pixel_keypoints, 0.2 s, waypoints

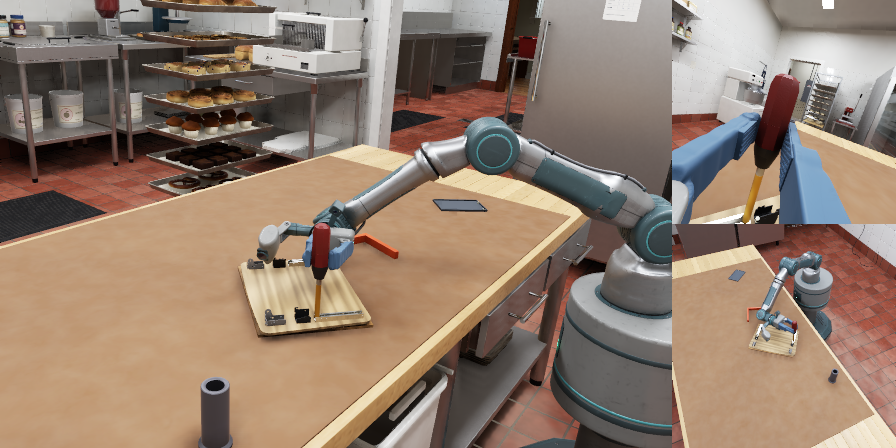R -44 62 1118, -16 24 -96, -98 -12 14, 30. Base. Camera 609, 7 -93 -36

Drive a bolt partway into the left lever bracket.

R487526501481553503470551499
